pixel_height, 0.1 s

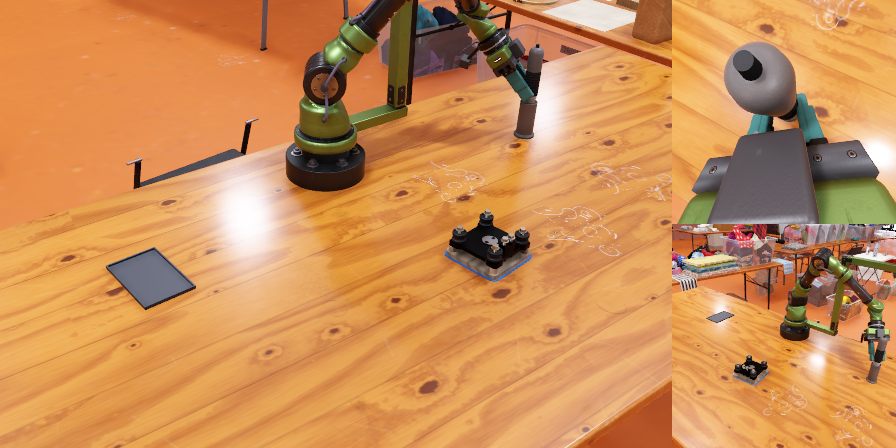R 445 705 1663, 62 76 -20, -31 0 -95, 33. Camera 815, 1 54 84, 100 -1 0

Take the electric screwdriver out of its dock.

R526088115500500500467
